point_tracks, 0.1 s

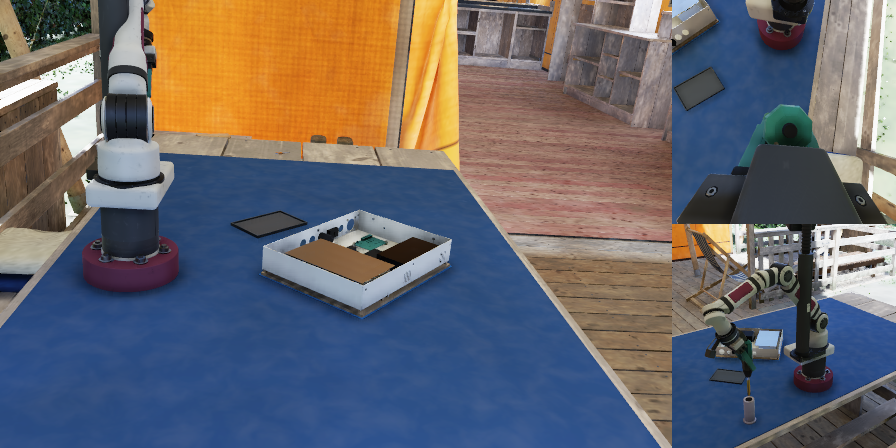R -444 -259 1507, 1 99 -13, -99 0 -15, 34. Camera 557, 8 -93 -35
0: (136.2, 54.4, 1.523)
1: (147.5, 106.6, 1.511)
2: (122.4, 105.8, 1.503)

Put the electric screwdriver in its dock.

0: (136.5, 54.1, 1.522)
1: (139.9, 106.1, 1.508)
2: (130.5, 105.8, 1.505)
